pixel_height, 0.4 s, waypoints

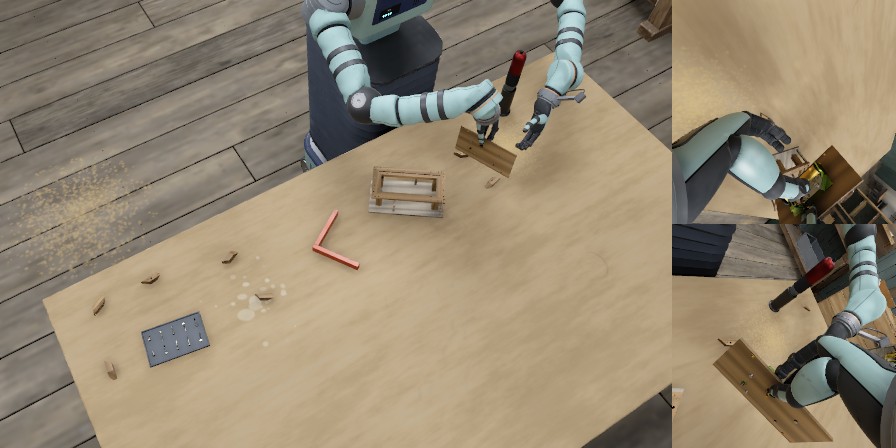R 376 1295 1039, -4 97 -23, 64 20 74, 0, tips 11 33 104, 18 43 105, 1 43 105. L 492 1325 1067, -69 -9 -72, 0 -99 13, 46, tips 12 -10 104, 20 -69 105, 5 -69 105. Base. Camera 1492, 0 86 52, 100 0 0

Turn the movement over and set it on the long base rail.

R449142203480477514500t502522489i499488495m503489493 L523136168500500500501t500500500i500499500m500500500 B500500500
